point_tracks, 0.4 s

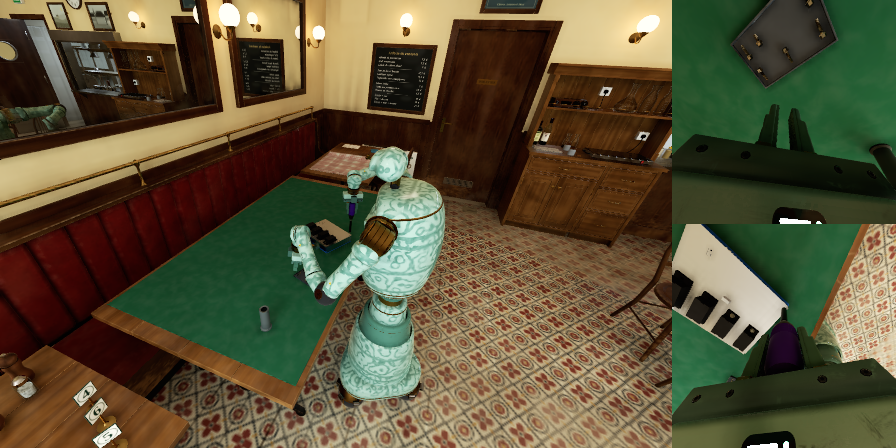R 92 -75 1652, -4 86 52, 99 -4 14, 37. L -197 208 1362, -19 78 60, 3 61 -79, 15. Base. Camera 996, 4 -85 -52
0: (352.1, 191.8, 1.590)
1: (345.8, 210.5, 1.648)
2: (355.3, 210.2, 1.656)
10: (297.3, 247.8, 1.290)
11: (294.3, 268.4, 1.348)
12: (294.9, 263.1, 1.376)
base: (0.000, 0.000, 0.000)

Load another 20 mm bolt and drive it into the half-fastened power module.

0: (352.1, 191.6, 1.589)
1: (346.7, 210.3, 1.648)
2: (354.5, 210.1, 1.655)
10: (301.4, 250.0, 1.319)
11: (302.1, 271.4, 1.371)
12: (299.6, 266.9, 1.397)
